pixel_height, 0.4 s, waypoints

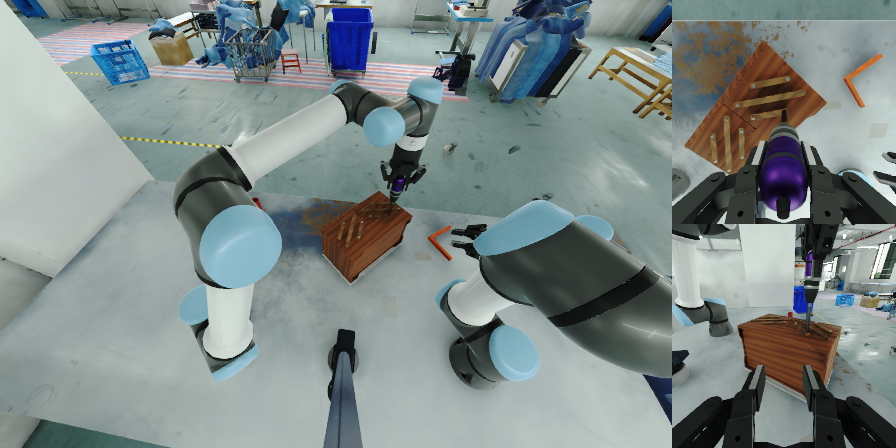R 396 603 398, -94 16 31, 32 0 95, 40. L 198 497 533, 0 100 -1, 99 0 -15, 35. Camera 856, 0 80 60, 100 0 0

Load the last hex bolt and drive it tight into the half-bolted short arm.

R458237253500500500500 L396184355500500501490
